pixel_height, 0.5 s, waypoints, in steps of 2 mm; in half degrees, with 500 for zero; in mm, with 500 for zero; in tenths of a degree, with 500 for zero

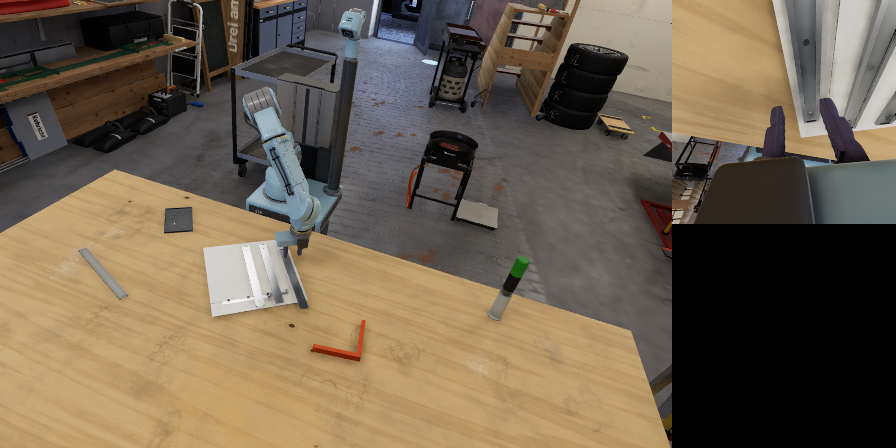R -19 876 1033, -4 99 11, -94 0 -33, 36. Base. Camera 1691, 7 58 81, 99 -12 0

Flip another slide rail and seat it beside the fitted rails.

R293261392488500496501
